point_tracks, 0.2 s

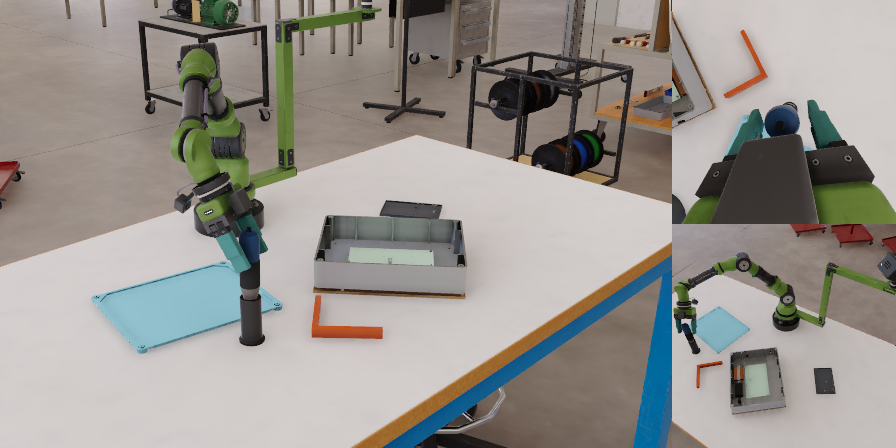R -152 56 1489, 44 87 20, -32 37 -87, 65. Camera 803, 0 -92 -39
0: (217.0, 195.1, 1.464)
1: (258.6, 245.4, 1.526)
2: (238.8, 264.6, 1.452)

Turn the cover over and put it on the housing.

0: (206.1, 176.5, 1.458)
1: (243.8, 232.0, 1.502)
2: (233.0, 241.7, 1.462)
